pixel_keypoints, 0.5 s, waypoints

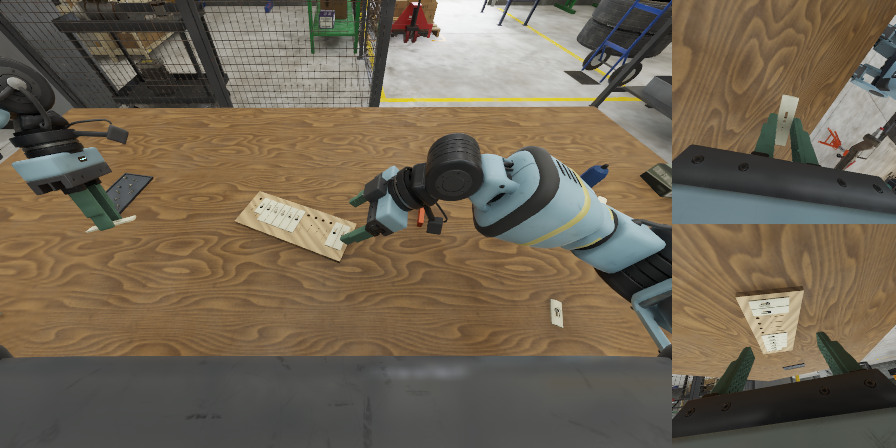R 33 -10 459, -62 33 71, -22 80 -56, 86. L -420 -8 414, 17 86 48, 32 41 -85, 19. Base. Head 0 55. Camera 1248, 0 -57 -82

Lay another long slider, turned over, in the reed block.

R601461478528441367529515333 L276389501326481433331483429
